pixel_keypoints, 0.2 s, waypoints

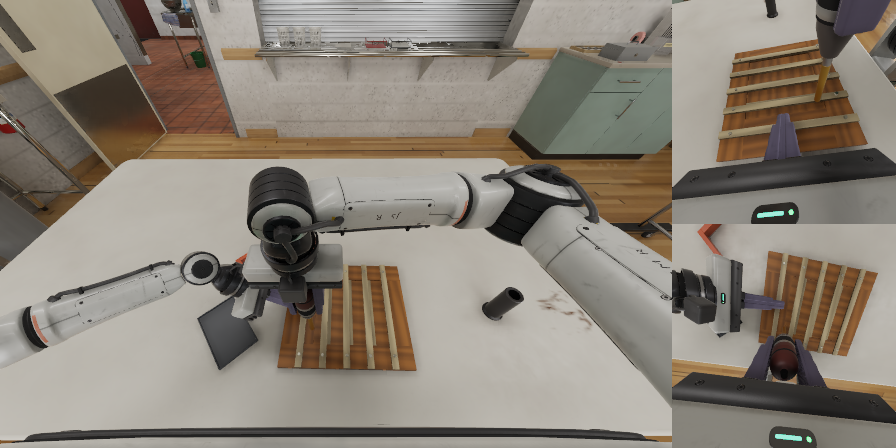R -55 154 420, 0 67 75, 100 -1 0, 37. L -80 205 571, 72 47 52, -1 75 -66, 0. Base. Head 0 48. Camera 595, 0 -67 -74

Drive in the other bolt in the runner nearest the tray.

R446599440452644453463643453 L426598507466627507468616507
